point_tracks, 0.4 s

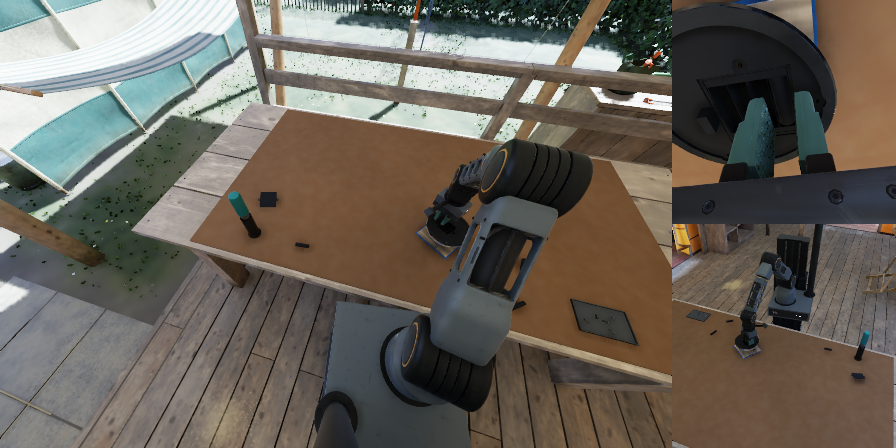R 375 -23 796, 0 55 83, -62 -65 44, 19. Base. Head 8 56. Camera 736, 0 -56 -83
0: (457.0, 194.0, 0.696)
1: (446.3, 220.2, 0.787)
2: (437.2, 213.1, 0.804)
base: (0.000, 0.000, 0.000)
head: (0.137, 0.977)

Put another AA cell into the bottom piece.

0: (437.1, 192.3, 0.673)
1: (429.5, 218.4, 0.767)
2: (418.5, 213.5, 0.778)
